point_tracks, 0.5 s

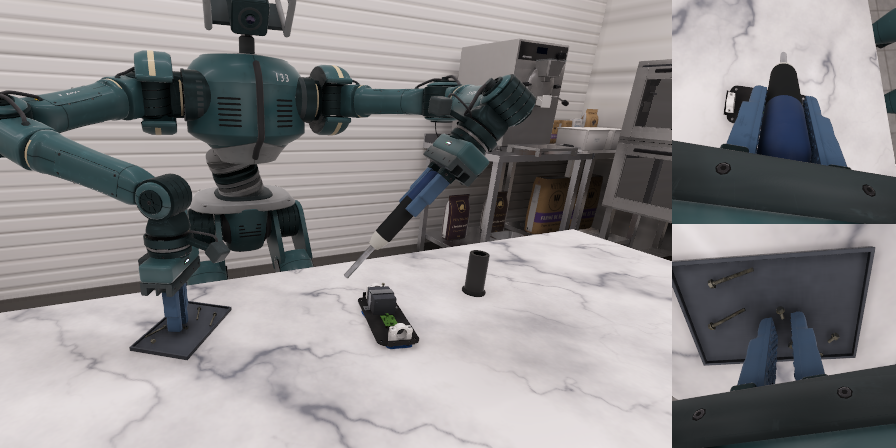R -260 158 628, -3 95 30, -3 30 -95, 14. L 122 -33 617, -65 73 20, -10 -34 93, 31. Base. Camera 373, 4 -95 -31
0: (169.5, 251.2, 0.591)
1: (181.2, 313.5, 0.644)
2: (172.4, 324.7, 0.612)
10: (464.1, 145.6, 0.593)
11: (406.3, 198.4, 0.640)
12: (415.4, 207.6, 0.593)
base: (0.000, 0.000, 0.000)

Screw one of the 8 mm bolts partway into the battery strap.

0: (170.0, 254.3, 0.594)
1: (181.6, 316.1, 0.647)
2: (173.0, 327.4, 0.614)
10: (464.3, 145.1, 0.593)
11: (408.9, 200.3, 0.626)
12: (412.6, 204.0, 0.607)
